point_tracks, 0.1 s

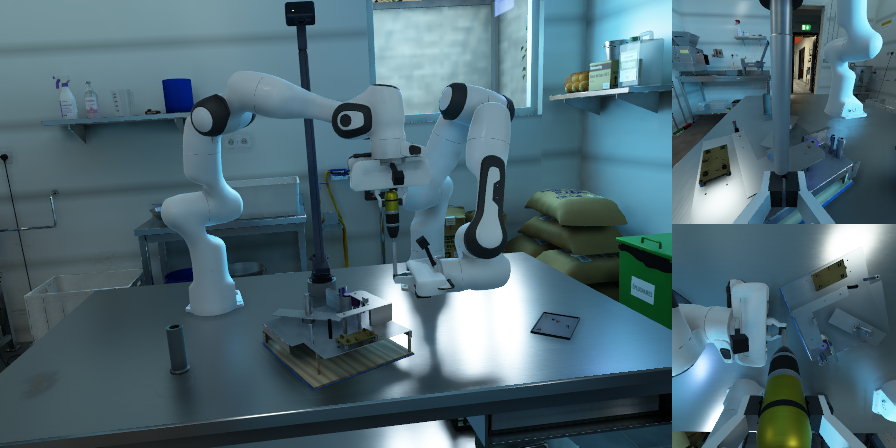R 140 -58 1245, 8 98 17, -99 9 -8, 34. L 162 142 1284, -100 6 -1, -2 -20 98, 3. Camera 572, -6 -98 -20
0: (387.7, 152.4, 1.224)
1: (401.0, 199.3, 1.247)
2: (379.8, 201.2, 1.243)
10: (443.3, 274.7, 1.285)
11: (396.7, 276.2, 1.295)
12: (397.9, 278.9, 1.273)

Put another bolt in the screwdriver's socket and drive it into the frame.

0: (387.6, 149.9, 1.223)
1: (399.0, 197.1, 1.246)
2: (381.7, 198.6, 1.242)
10: (443.2, 274.4, 1.285)
11: (396.6, 275.7, 1.296)
12: (398.0, 278.7, 1.272)
